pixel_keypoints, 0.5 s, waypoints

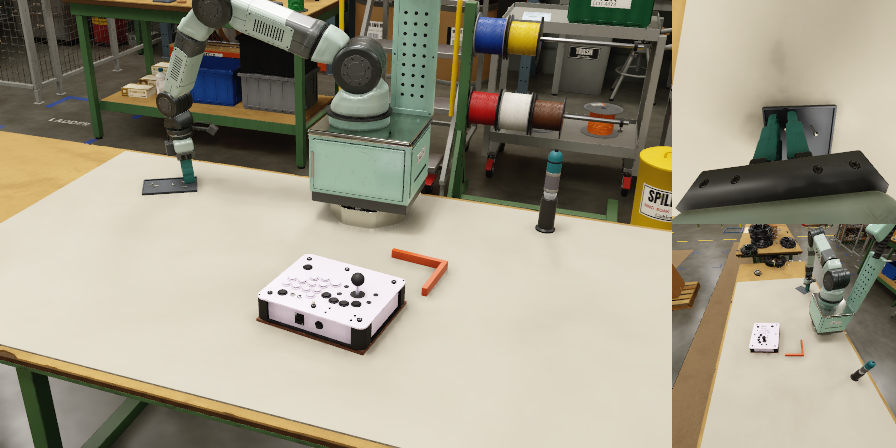R -411 -130 2064, 8 88 47, 31 43 -85, 13. Camera 829, 0 -89 -45

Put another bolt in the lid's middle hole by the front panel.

R346369499352426496353430501
